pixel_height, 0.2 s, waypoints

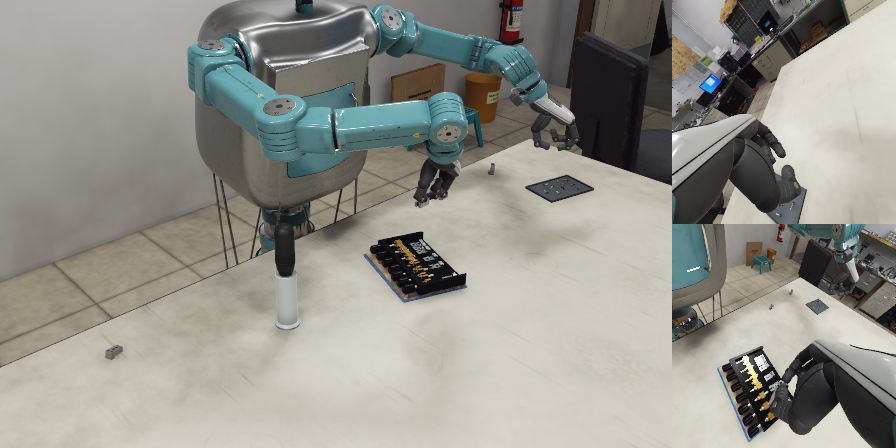R 170 635 1245, -36 93 -1, 63 25 74, 0, tips 18 37 106, 18 58 107, 6 45 63. L 505 662 1565, 0 100 0, -99 0 14, 7, tips 18 -32 106, 18 -63 108, 6 -44 75. Base. Camera 823, 0 48 88, 100 0 0

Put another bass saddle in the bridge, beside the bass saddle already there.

R433220146500516500501t500505498i501495498m500499500 L552150161500500500501t500500500i500500500m500500500 B500500500
